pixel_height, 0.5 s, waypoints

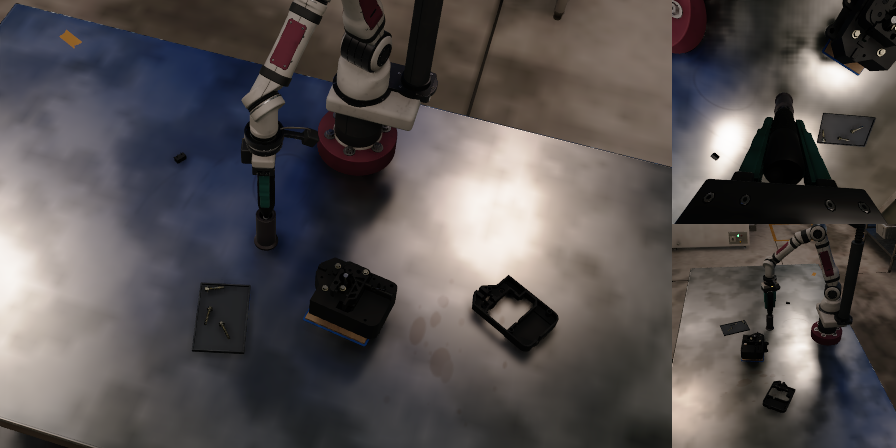R -57 1415 1132, 1 100 0, -3 0 -100, 32. Camera 1568, 4 80 60, 100 -5 0

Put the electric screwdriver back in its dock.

R265192150499500500468
